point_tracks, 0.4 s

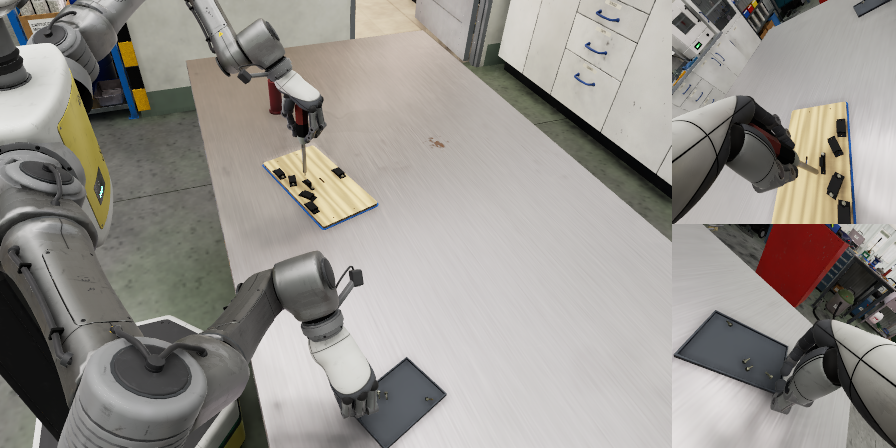R 32 287 816, 3 71 70, 51 59 -63, 0, tips 18 39 122, 19 63 124, 7 47 80, -11 44 72. L -80 -218 1197, -2 71 70, -92 -29 26, 19, tips 15 -31 134, 26 -66 135, 7 -66 135, -11 -47 60. Base. Camera 794, 0 -74 -67
0: (353.8, 358.9, 0.732)
1: (351.2, 391.8, 0.822)
2: (357.7, 401.6, 0.809)
3: (0.018, 0.039, 0.122)
4: (0.019, 0.063, 0.124)
5: (0.007, 0.047, 0.080)
6: (-0.011, 0.044, 0.072)
10: (300.9, 88.2, 1.112)
11: (294.8, 131.0, 1.202)
12: (309.4, 134.8, 1.192)
13: (0.015, -0.031, 0.134)
14: (0.026, -0.066, 0.135)
15: (0.007, -0.066, 0.135)
16: (-0.011, -0.047, 0.060)
base: (0.000, 0.000, 0.000)

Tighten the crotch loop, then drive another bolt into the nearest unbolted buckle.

0: (351.6, 363.8, 0.731)
1: (349.3, 397.3, 0.820)
2: (354.7, 407.8, 0.807)
5: (0.006, 0.047, 0.080)
10: (300.7, 87.5, 1.111)
11: (297.5, 131.2, 1.199)
12: (306.6, 133.5, 1.192)
13: (0.015, -0.062, 0.122)
14: (0.023, -0.052, 0.129)
15: (0.006, -0.053, 0.129)
